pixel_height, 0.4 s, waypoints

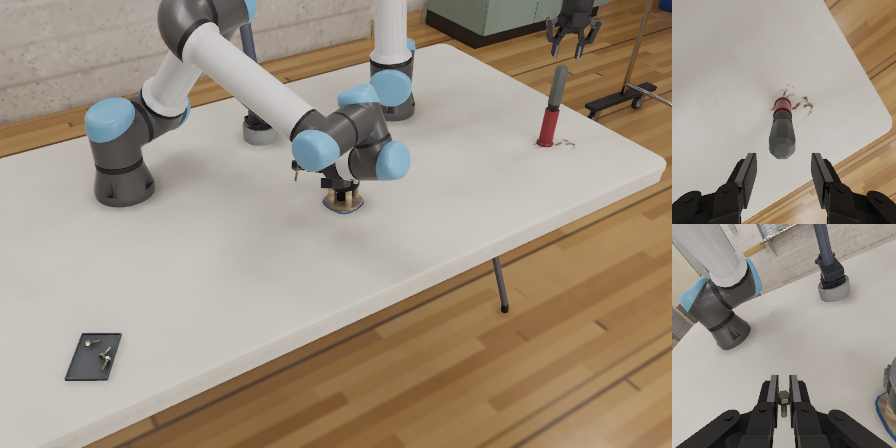R -66 818 1275, -67 43 61, 74 41 53, 10. L 616 703 1666, 0 100 0, 100 -1 -9, 50. Camera 985, 1 61 79, 100 -1 0

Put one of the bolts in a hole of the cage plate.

R331141183543469494490 L566049282500500500500
